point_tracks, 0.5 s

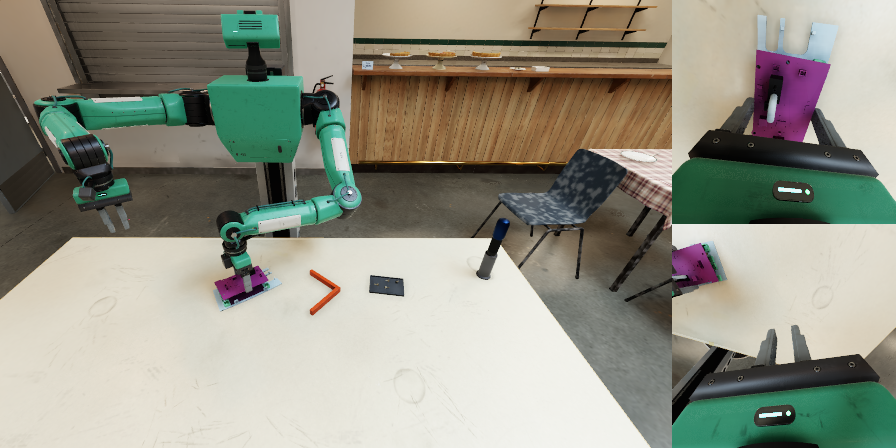R -588 5 827, -1 83 56, -84 29 -45, 22. L -300 178 986, -1 83 56, 57 46 -68, 85. Base. Camera 1510, 1 -83 -56
0: (99.0, 184.9, 0.759)
1: (126.6, 222.5, 0.836)
2: (108.5, 227.1, 0.817)
10: (235.3, 249.3, 0.918)
11: (248.0, 288.1, 0.950)
12: (236.1, 269.1, 1.021)
base: (0.000, 0.000, 0.000)

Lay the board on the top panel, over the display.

0: (99.0, 185.0, 0.759)
1: (126.6, 222.6, 0.836)
2: (108.5, 227.2, 0.817)
10: (235.9, 250.9, 0.918)
11: (248.1, 288.7, 0.954)
12: (237.2, 271.3, 1.018)
